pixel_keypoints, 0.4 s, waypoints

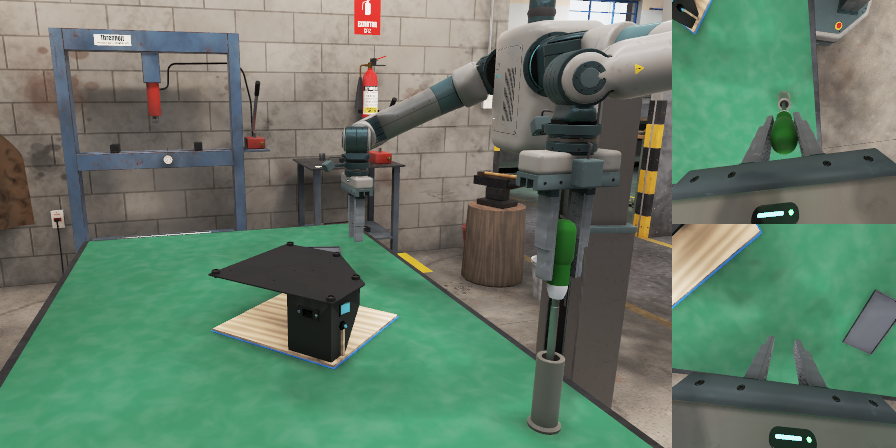R 55 30 1456, 0 97 24, -29 -23 93, 36. L 313 63 747, 0 97 23, 96 -7 27, 36. Base. Camera 486, 0 -97 -24

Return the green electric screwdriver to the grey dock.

R519451500 L723513524728630520701635524 B500500500
